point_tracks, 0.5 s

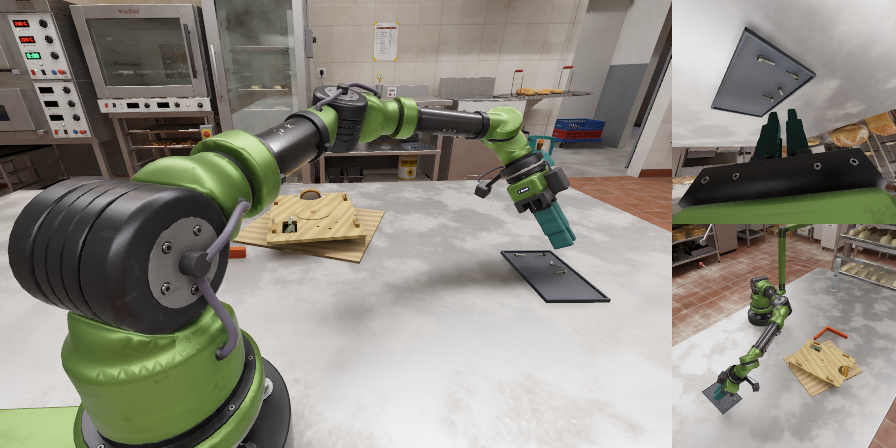R 390 24 536, 46 88 -5, 68 -32 66, 13. Camera 314, -1 -90 -43
0: (526.9, 176.1, 0.541)
1: (559.4, 240.6, 0.525)
2: (563.3, 233.9, 0.546)

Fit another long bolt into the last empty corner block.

0: (522.3, 189.3, 0.552)
1: (554.3, 252.7, 0.536)
2: (558.0, 245.5, 0.558)
